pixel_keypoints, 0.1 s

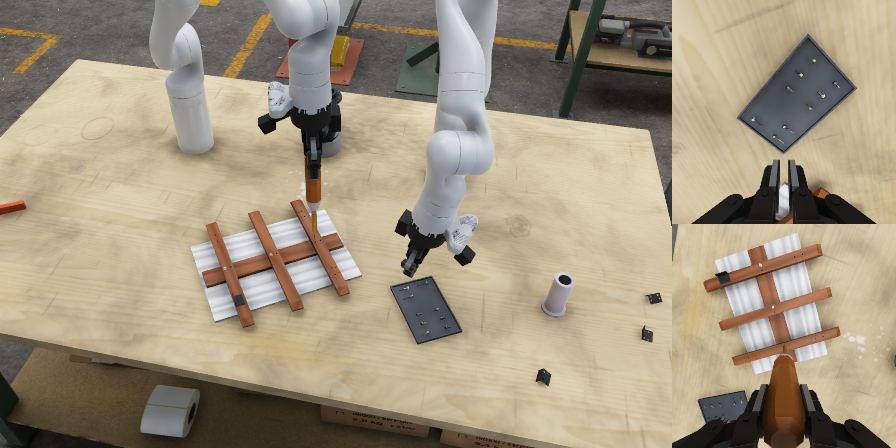R -45 -118 1189, 0 71 71, -10 -70 70, 30. L 150 81 1205, -14 62 77, -50 63 -60, 8. Camera 1014, 0 -70 -71

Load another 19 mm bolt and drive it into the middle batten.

R474329499476412508476403490 L587506503572574500576555504
